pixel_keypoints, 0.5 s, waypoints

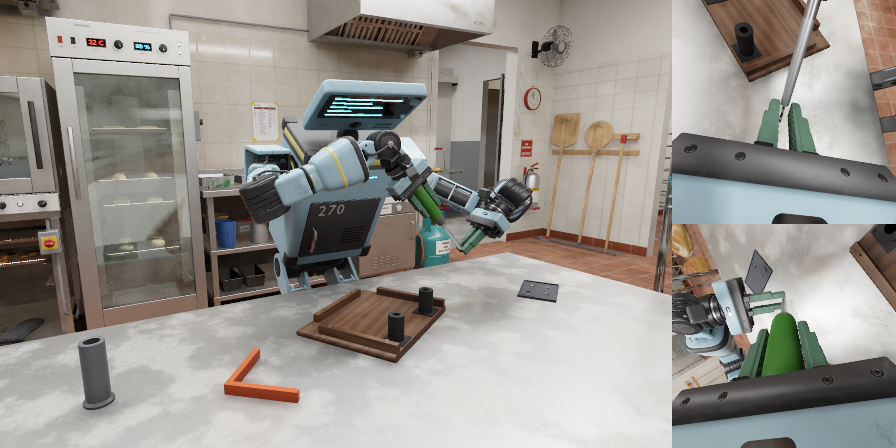R 242 -42 1084, 62 71 32, -70 69 -18, 34. L 345 65 1137, -69 72 -8, -30 -18 94, 12. Base. Camera 421, -1 -98 -19

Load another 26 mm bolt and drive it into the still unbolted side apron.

R566421500597465499586482501 L659484501626529501633533501 B500500500
